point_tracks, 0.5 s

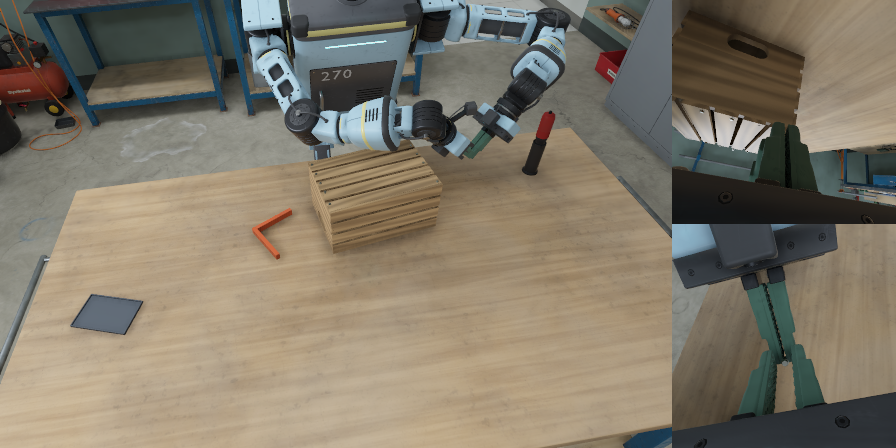R 344 -193 1146, 65 22 73, 48 63 -61, 16. L 361 -191 1161, -59 75 30, 48 62 -62, 2. Base. Camera 931, -4 -68 -73
0: (444.0, 133.2, 1.059)
1: (460.8, 146.3, 1.157)
2: (469.8, 153.5, 1.135)
10: (501.5, 114.4, 1.125)
11: (472.7, 153.7, 1.154)
12: (467.3, 149.4, 1.168)
base: (0.000, 0.000, 0.000)

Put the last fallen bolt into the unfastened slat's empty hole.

0: (444.0, 133.3, 1.059)
1: (462.7, 147.9, 1.152)
2: (467.8, 151.9, 1.140)
10: (501.4, 114.5, 1.125)
11: (472.4, 153.6, 1.155)
12: (467.4, 149.7, 1.167)
